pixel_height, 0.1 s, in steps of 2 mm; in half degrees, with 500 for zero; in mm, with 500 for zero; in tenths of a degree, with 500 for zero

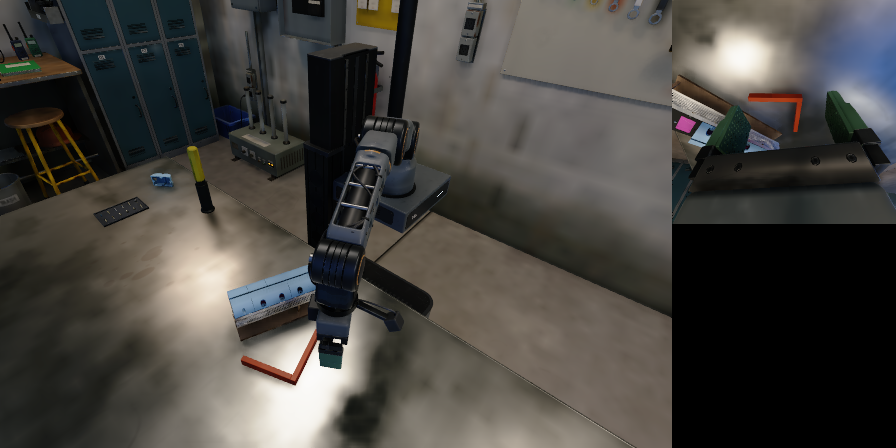R 9 561 374, -1 100 0, -16 0 -99, 94. Base. Camera 1476, 1 62 79, 100 -2 0

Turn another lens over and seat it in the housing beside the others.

R335335457 B562500500
